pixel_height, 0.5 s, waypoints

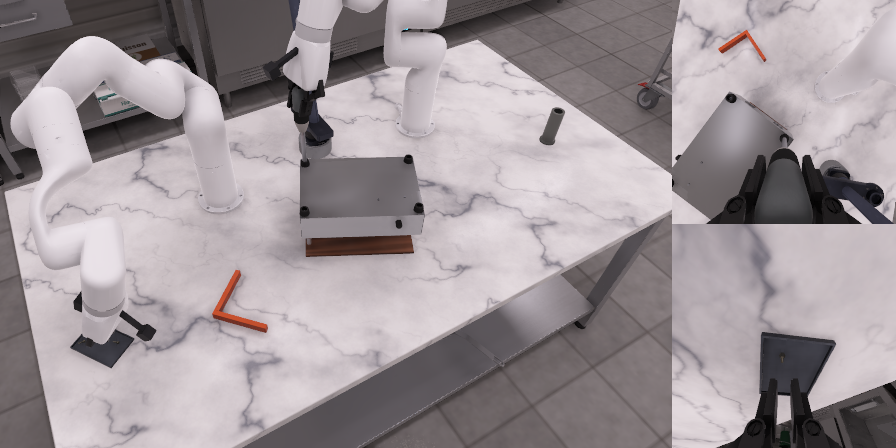R -497 991 571, -33 94 10, -28 0 -96, 13. L -80 698 986, -21 96 -18, -63 0 78, 36. Camera 1049, 0 75 66, 100 0 0

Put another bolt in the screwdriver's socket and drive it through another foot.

R104329058 L300101352500500501490
